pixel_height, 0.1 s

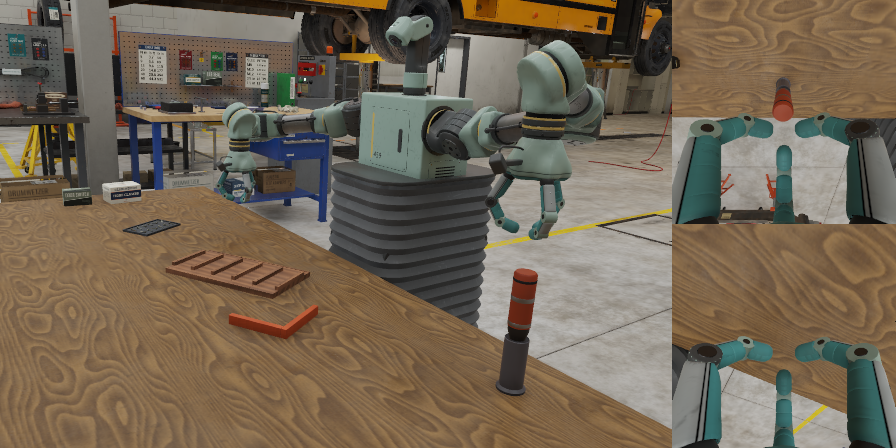R -268 392 1641, 0 100 0, -56 0 83, 29, tips 0 -23 133, 19 11 133, -19 11 133. L 304 236 838, 0 100 0, -90 0 44, 27, tips 0 22 132, 19 -11 132, -19 -11 133. Base. Camera 502, 1 27 96, 100 -4 0

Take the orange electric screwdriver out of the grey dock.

R239200110500500500501i500500500m500500500 L527234266500500500506t500505504i505498504m496497504 B500500500
